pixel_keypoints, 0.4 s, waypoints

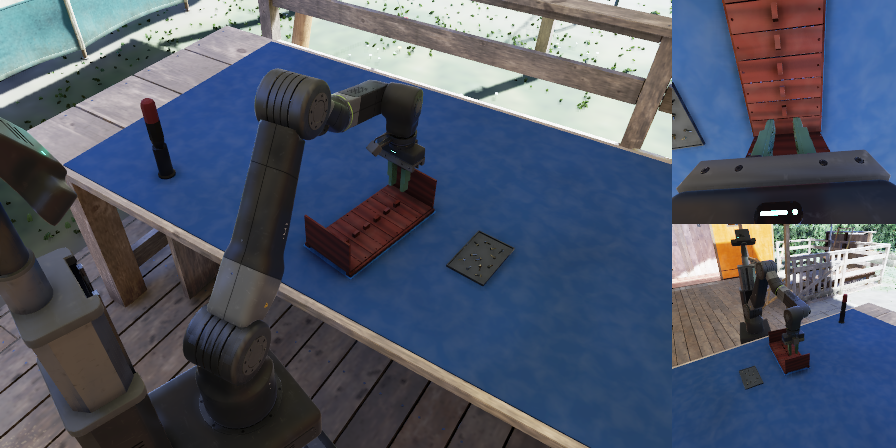R 153 -100 1377, 2 73 68, -71 -47 53, 26. Base. Camera 958, -2 -73 -68

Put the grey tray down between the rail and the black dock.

R564378499569445499555433499 B494515500
